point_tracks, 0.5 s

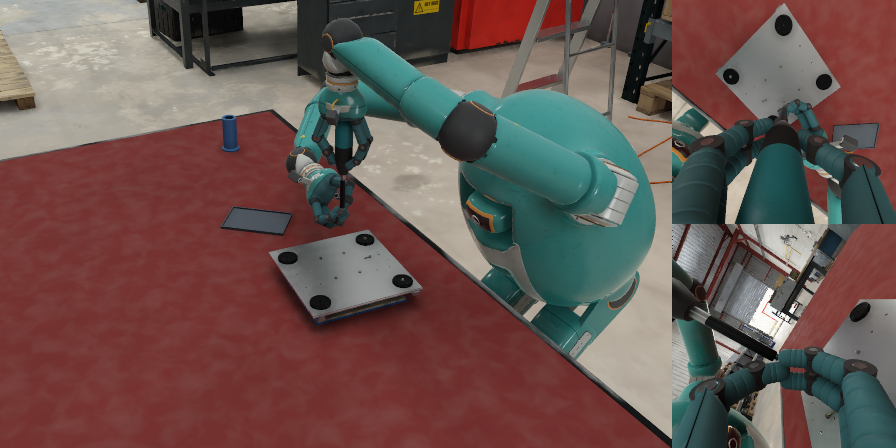R 16 -22 1517, 40 48 -78, -53 81 23, 0, tips 0 -4 128, 12 3 130, -12 3 130. L 11 -125 1452, 0 85 53, -95 -16 26, 22, tips 0 19 145, 12 -18 146, -12 -21 146. Base. Camera 913, 2 -86 -52
0: (320.1, 185.4, 1.611)
1: (345.6, 207.8, 1.515)
2: (340.2, 215.9, 1.520)
3: (0.000, -0.004, 0.128)
4: (0.012, 0.003, 0.130)
5: (-0.012, 0.003, 0.130)
10: (341.2, 99.3, 1.389)
11: (330.7, 156.2, 1.457)
12: (351.4, 159.2, 1.447)
13: (0.000, 0.019, 0.145)
14: (0.012, -0.018, 0.146)
15: (-0.012, -0.021, 0.146)
base: (0.000, 0.000, 0.000)

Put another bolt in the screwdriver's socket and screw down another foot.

0: (320.2, 185.3, 1.611)
1: (345.6, 207.7, 1.515)
2: (340.3, 215.8, 1.520)
3: (0.000, 0.000, 0.125)
4: (0.012, -0.003, 0.127)
5: (-0.012, -0.002, 0.127)
10: (341.3, 97.7, 1.394)
11: (339.1, 153.6, 1.467)
12: (341.5, 159.6, 1.444)
13: (0.000, -0.013, 0.128)
14: (0.012, 0.005, 0.135)
15: (-0.012, 0.008, 0.132)
